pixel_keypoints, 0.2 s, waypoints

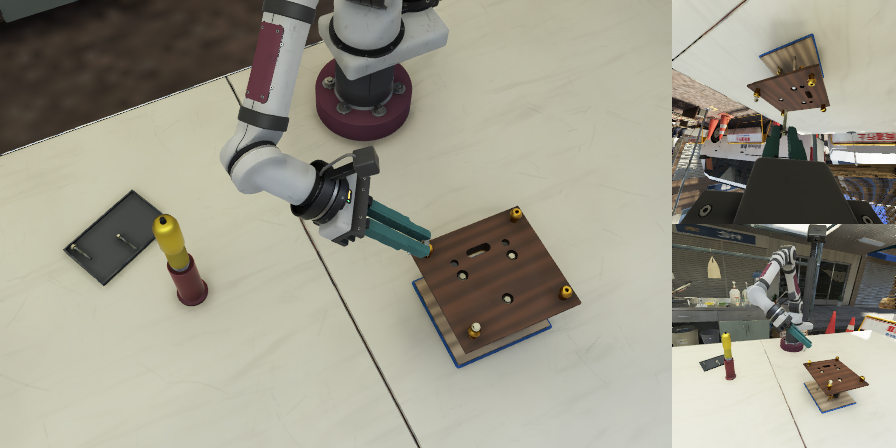R 103 22 880, 79 37 49, 11 -87 48, 11. Camera 1005, 0 -49 -87

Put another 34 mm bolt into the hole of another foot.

R524463544599520542599500536
